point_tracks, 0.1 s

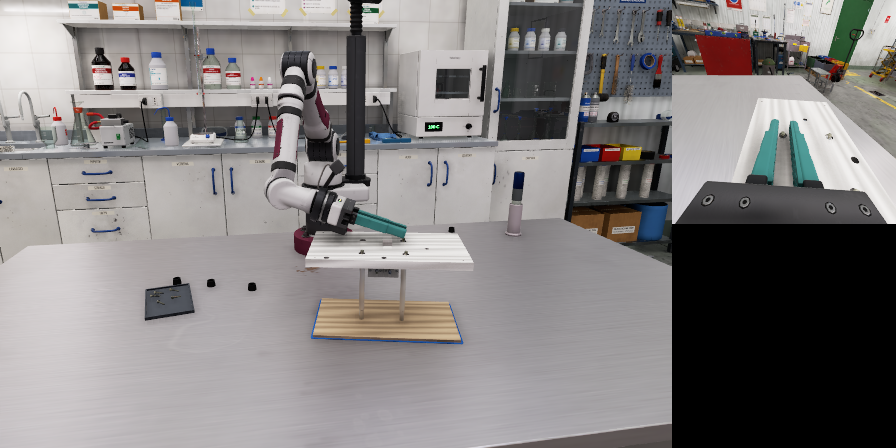R 123 12 911, 95 31 -4, -14 28 -95, 15. Camera 449, -1 -96 -28
0: (339.7, 210.2, 0.917)
1: (398.6, 226.7, 0.928)
2: (398.5, 231.9, 0.895)

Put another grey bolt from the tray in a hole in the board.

0: (337.0, 201.9, 0.912)
1: (396.0, 219.1, 0.924)
2: (395.9, 223.7, 0.890)
